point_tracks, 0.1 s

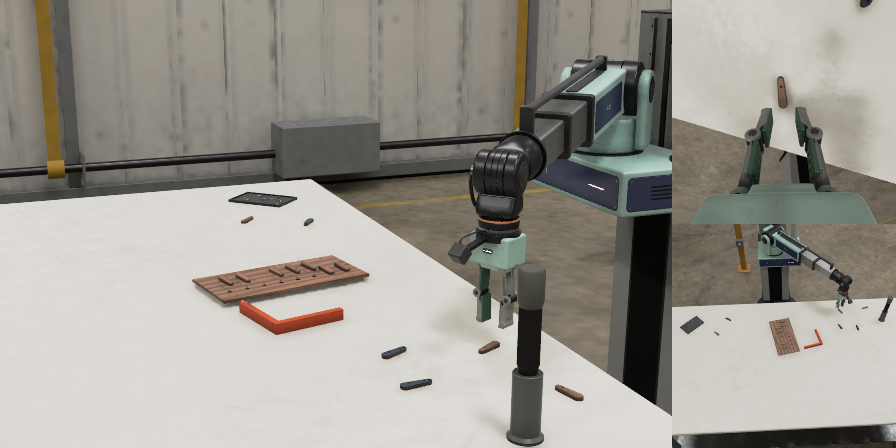R 250 142 1595, 0 97 26, -72 -18 67, 30. Base. Camera 601, -1 -97 -26
0: (496.9, 240.2, 1.564)
1: (507.1, 317.4, 1.578)
2: (481.1, 309.7, 1.612)
base: (0.000, 0.000, 0.000)

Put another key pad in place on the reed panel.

0: (502.0, 250.9, 1.560)
1: (513.0, 327.9, 1.574)
2: (485.9, 320.8, 1.606)
